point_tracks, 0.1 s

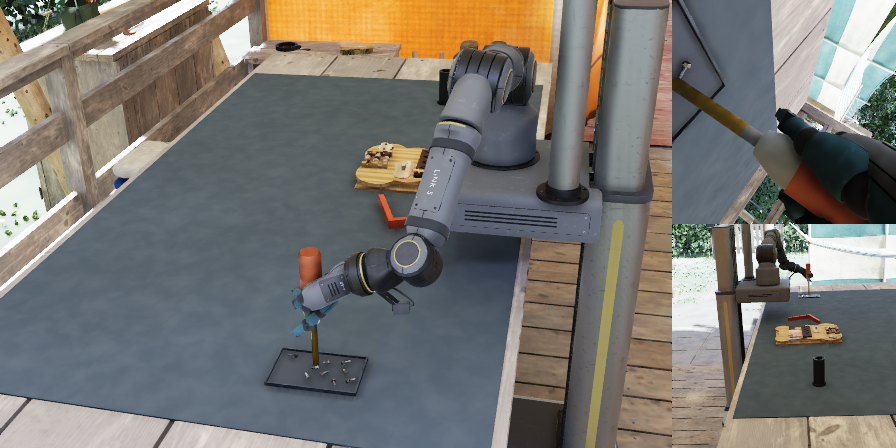R -62 108 1324, -52 1 85, -78 40 -48, 0, tips 57 79 65, 17 27 69, 4 21 57. Base. Camera 831, -4 -89 -46
0: (335.7, 297.1, 1.221)
1: (300.9, 289.1, 1.329)
2: (290.6, 294.6, 1.319)
3: (0.057, 0.079, 0.065)
4: (0.017, 0.027, 0.069)
5: (0.004, 0.021, 0.057)
base: (0.000, 0.000, 0.000)

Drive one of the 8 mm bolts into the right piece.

0: (335.7, 297.4, 1.233)
1: (301.4, 289.7, 1.340)
2: (291.2, 295.2, 1.330)
3: (0.054, 0.080, 0.068)
4: (0.017, 0.026, 0.062)
5: (0.005, 0.025, 0.051)
